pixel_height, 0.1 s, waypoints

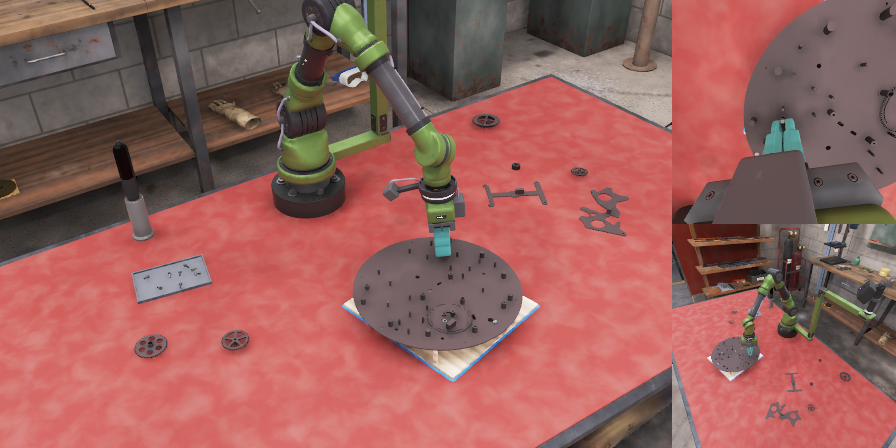R 155 856 1075, 9 100 -1, -3 -1 -100, 6. Camera 917, -4 59 81, 100 6 0

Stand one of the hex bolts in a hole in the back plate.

R441247059500500500494
